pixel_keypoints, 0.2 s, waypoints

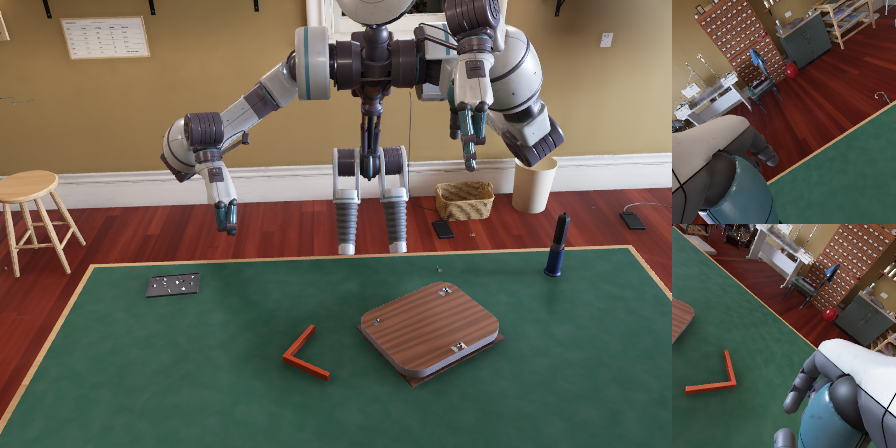R -264 13 1393, 3 85 53, 26 50 -82, 9, tips 24 37 133, 26 79 135, 9 54 93. L 243 -148 1076, 2 84 53, -2 -53 85, 85, tips 21 14 152, 22 -129 153, 8 -54 93. Base. Camera 1795, -3 -85 -53

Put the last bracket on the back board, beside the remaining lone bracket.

R372437505379497503380504508t500500500i500500500m500500500 L631292500619366502632402497t500500500i500500500m500500501 B500500500
